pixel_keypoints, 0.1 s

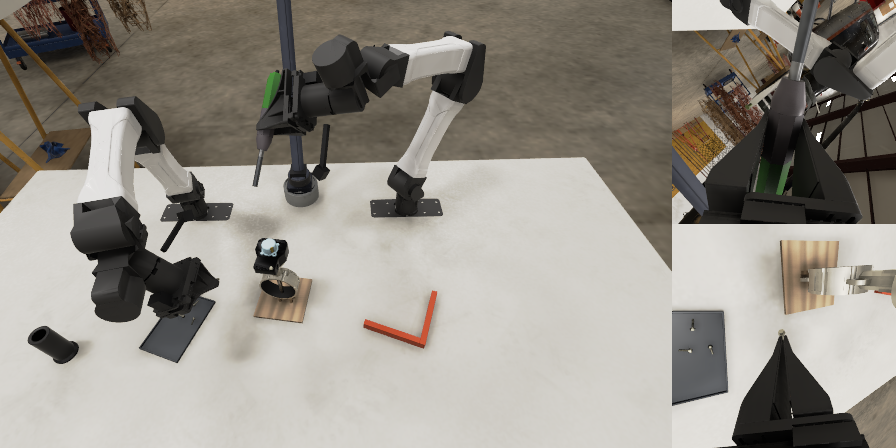R -247 118 703, 49 53 69, 87 -33 -37, 2. L -136 -185 679, -91 -3 41, -40 -4 -91, 30. Camera 717, -3 -66 -75

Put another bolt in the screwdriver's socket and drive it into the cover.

R332533503381574499387572499 L485349500424353507436362493
